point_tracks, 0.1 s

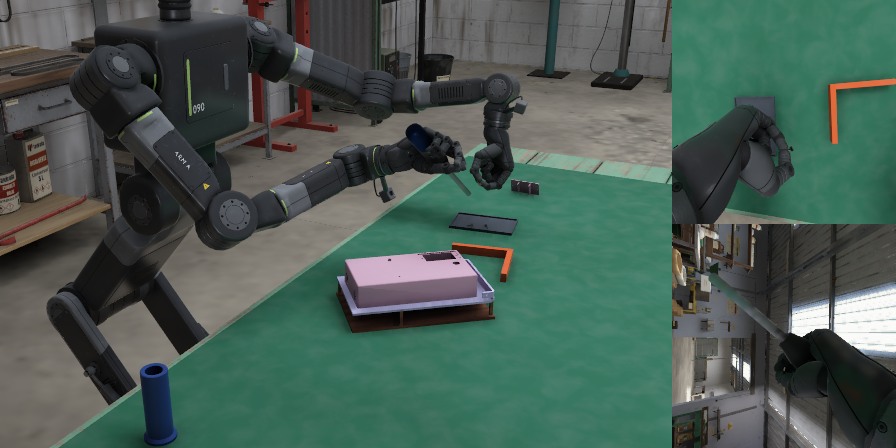R 224 -106 1528, 56 39 -73, 70 -69 17, 0, tips 16 49 122, 23 58 124, 6 52 124, -10 38 75, -22 36 73. L 318 -87 1833, -66 75 -1, -70 -63 -34, 0, tips 18 -39 107, 19 -51 108, 6 -45 63, -10 -43 56, -22 -41 51. Base. Camera 719, -1 -93 -37
0: (413.8, 146.3, 1.615)
1: (450.8, 170.3, 1.526)
2: (457.9, 163.0, 1.529)
3: (0.016, 0.049, 0.122)
4: (0.023, 0.058, 0.124)
5: (0.006, 0.052, 0.124)
6: (-0.010, 0.038, 0.075)
7: (-0.022, 0.036, 0.073)
10: (511.3, 144.6, 1.834)
11: (473.3, 181.5, 1.829)
12: (479.0, 187.2, 1.836)
13: (0.018, -0.039, 0.107)
14: (0.019, -0.051, 0.108)
15: (0.006, -0.045, 0.063)
16: (-0.010, -0.043, 0.056)
17: (-0.022, -0.041, 0.051)
base: (0.000, 0.000, 0.000)

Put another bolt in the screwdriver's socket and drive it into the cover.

0: (413.7, 145.6, 1.614)
1: (450.4, 170.2, 1.525)
2: (457.8, 162.8, 1.529)
3: (0.016, 0.058, 0.118)
4: (0.022, 0.054, 0.123)
5: (0.005, 0.047, 0.122)
6: (-0.010, 0.040, 0.066)
7: (-0.021, 0.039, 0.060)
10: (519.5, 146.6, 1.810)
11: (476.8, 178.7, 1.803)
12: (482.7, 185.5, 1.804)
13: (0.019, -0.054, 0.097)
14: (0.022, -0.038, 0.098)
15: (0.006, -0.045, 0.064)
17: (-0.021, -0.041, 0.051)
